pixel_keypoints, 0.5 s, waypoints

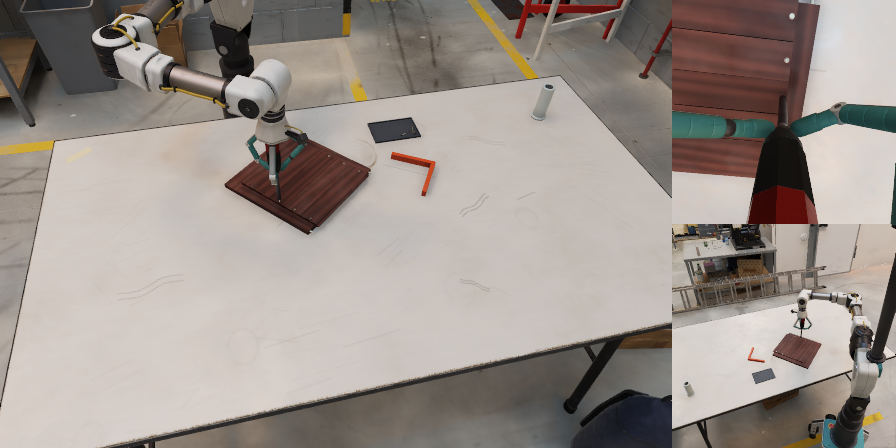R -154 -117 1312, -4 64 77, -86 36 -35, 18, tips 0 -16 166, 12 6 166, -15 7 166. Base. Camera 1783, 1 -66 -76

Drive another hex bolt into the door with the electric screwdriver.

R439381501444430500436435504t500513493i491495495m516488488 B500500500
